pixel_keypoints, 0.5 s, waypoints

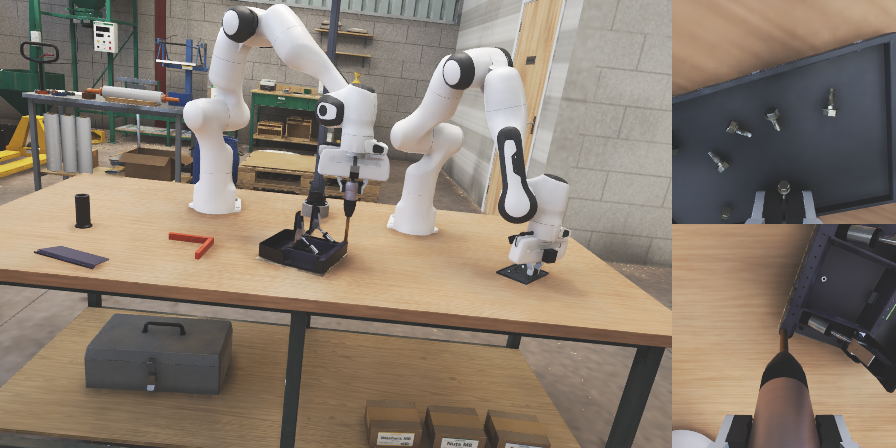R 45 -101 1414, -10 95 30, -99 -10 0, 37. L 586 139 1471, -11 95 30, 88 -5 47, 2. Camera 527, 10 -95 -30

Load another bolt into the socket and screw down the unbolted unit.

R519384501522448501507445501 L705503497699560498692561495
